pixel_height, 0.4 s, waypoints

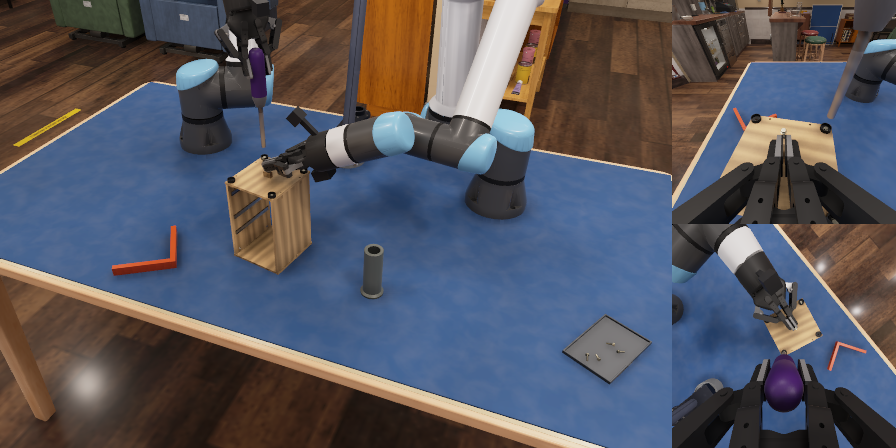R -154 440 1125, 18 94 -30, -87 1 -50, 31. L -123 618 1046, -84 43 34, 37 0 93, 2. Camera 845, 0 59 81, 100 0 0

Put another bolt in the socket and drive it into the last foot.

R255058417500500500491 L273163227500500499499
